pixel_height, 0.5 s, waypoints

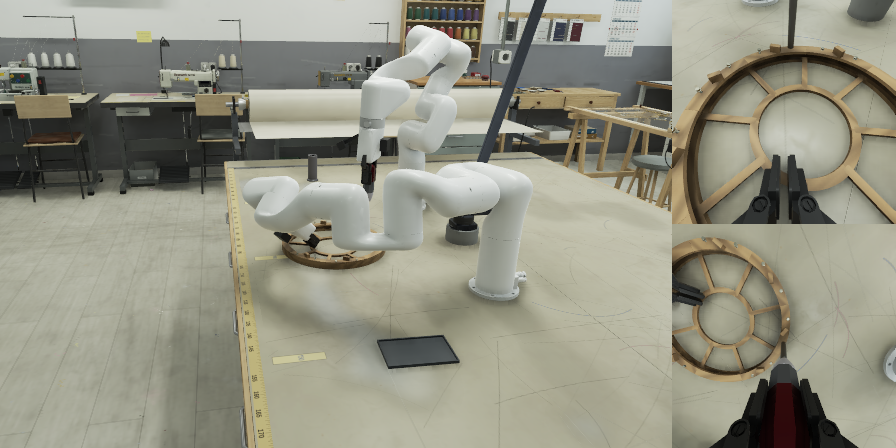R 110 449 1613, -2 100 1, 38 0 93, 32. L -62 611 1477, 53 70 48, 67 0 -74, 7. Camera 645, 1 35 93, 100 -2 0

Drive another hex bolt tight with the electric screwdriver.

R362164225500500499468 L310241026499500500501
